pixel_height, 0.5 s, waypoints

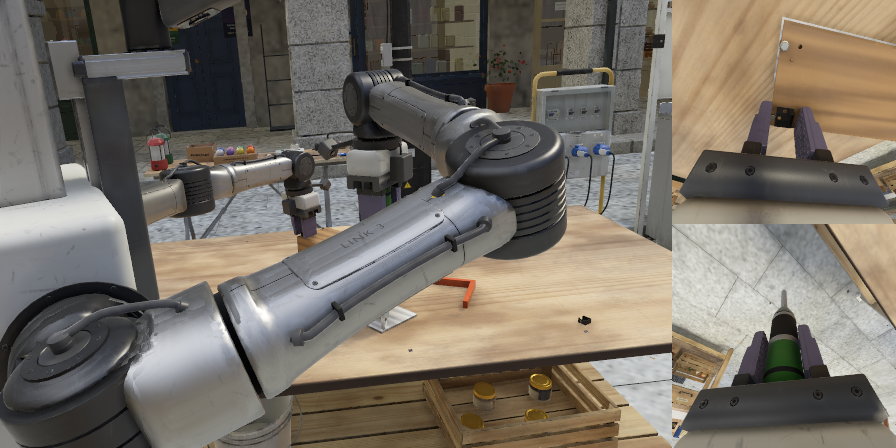R 51 246 799, 1 100 -1, 54 0 84, 33. L -108 450 1376, 6 100 5, 65 0 -76, 29. Base. Camera 629, -2 30 95, 100 6 0

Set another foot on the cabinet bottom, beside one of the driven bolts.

R380214385500500500467 L304223195500500500500 B500500500
